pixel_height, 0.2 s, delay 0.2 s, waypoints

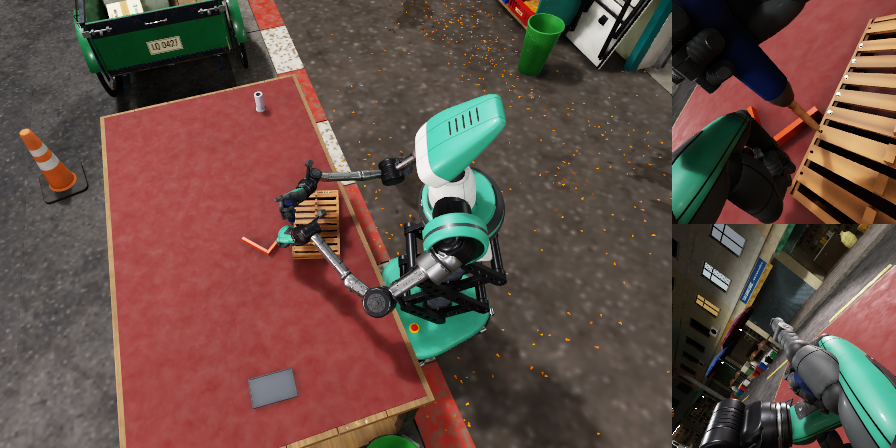R -176 1345 951, 18 -10 -98, -98 -6 -18, 0, tips 67 94 80, 22 45 82, 5 39 78, -12 37 72, -29 44 74. L -192 1517 946, 0 100 1, 83 0 -56, 0, tips 21 -44 80, 17 -47 124, 6 -43 74, -9 -40 66, -23 -39 60. Base. Camera 1579, -1 83 56, 100 2 0

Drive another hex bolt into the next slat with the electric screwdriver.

R291216231501500499501t498502500i501500495m500502494r500501495l500501499 L292243063500501500500t499500501i499498501m500500500r500500500l500500500 B500500500
